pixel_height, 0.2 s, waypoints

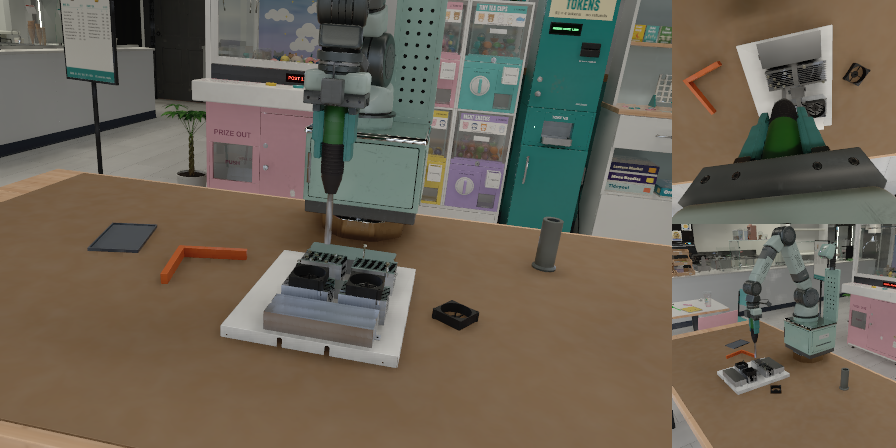R 8 176 856, 0 100 0, 98 0 -21, 37. Camera 428, 2 33 94, 100 -7 0

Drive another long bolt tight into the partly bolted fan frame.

R333150252500500500463
